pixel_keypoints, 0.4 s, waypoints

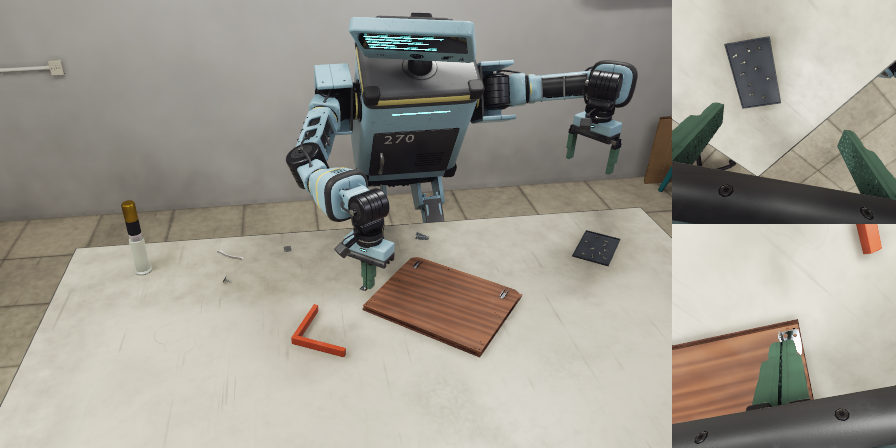R 79 140 1498, 3 85 52, -83 -27 49, 0. L 674 -166 1663, 3 85 52, -58 -41 70, 110. Base. Camera 995, -3 -85 -52

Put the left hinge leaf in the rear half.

R534535515536597515531594513 L759342500730393500772418500 B500500500
